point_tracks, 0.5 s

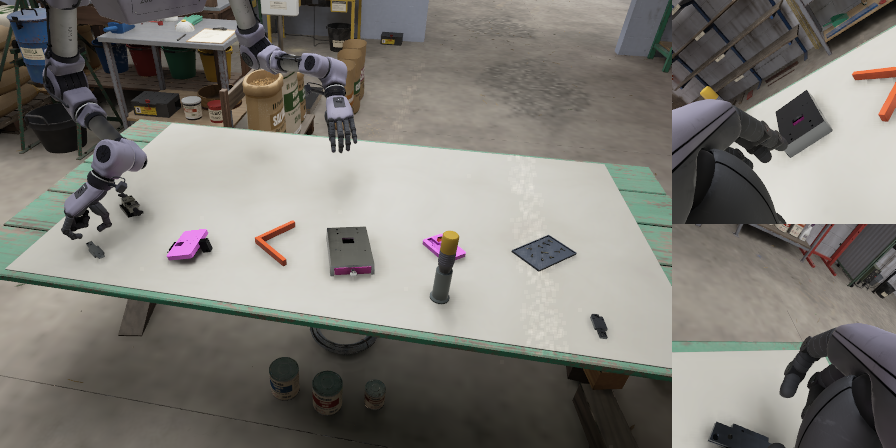R -643 27 1272, -3 82 57, -83 29 -47, 22, tips 16 21 109, 23 72 110, 5 44 75, -11 40 66, -27 38 59. L -5 -247 1481, 2 90 43, -16 -42 89, 96, tips 15 12 123, 26 -105 124, 5 -106 125, -16 -106 122, -40 -102 103. Base. Camera 827, 1 -82 -58
0: (76.9, 194.1, 1.204)
1: (97.7, 230.9, 1.282)
2: (80.5, 235.8, 1.262)
3: (0.016, 0.021, 0.109)
4: (0.023, 0.072, 0.110)
5: (0.005, 0.044, 0.075)
6: (-0.011, 0.040, 0.066)
7: (-0.027, 0.038, 0.059)
10: (332.5, 102.3, 1.430)
11: (330.4, 137.1, 1.533)
12: (336.3, 147.4, 1.429)
13: (0.015, 0.012, 0.123)
14: (0.026, -0.105, 0.124)
15: (0.005, -0.106, 0.125)
16: (-0.016, -0.106, 0.122)
17: (-0.040, -0.102, 0.103)
base: (0.000, 0.000, 0.000)

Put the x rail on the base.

0: (78.4, 198.5, 1.208)
1: (99.6, 234.7, 1.287)
2: (82.6, 239.7, 1.267)
3: (0.016, 0.021, 0.108)
7: (-0.027, 0.038, 0.060)
10: (332.5, 102.3, 1.430)
11: (330.4, 137.1, 1.533)
12: (336.4, 147.4, 1.429)
